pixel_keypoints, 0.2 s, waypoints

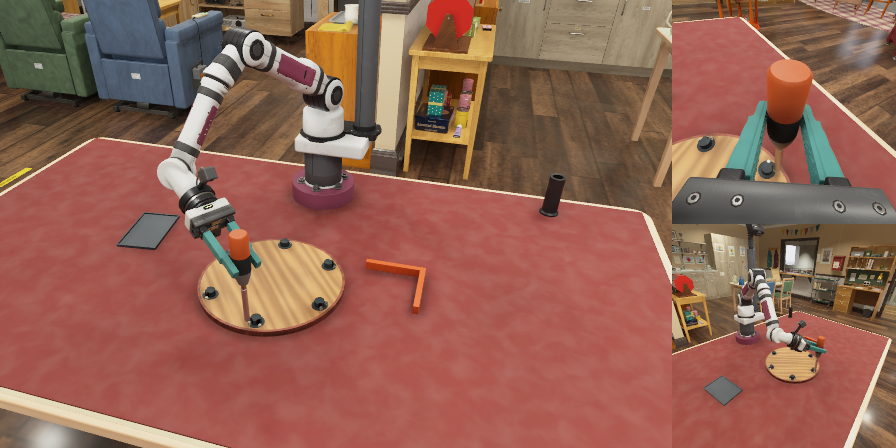R -160 72 922, 60 71 -38, -76 35 -55, 34. Camera 724, 1 -84 -54

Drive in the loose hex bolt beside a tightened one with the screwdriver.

R374489501419554499397569504
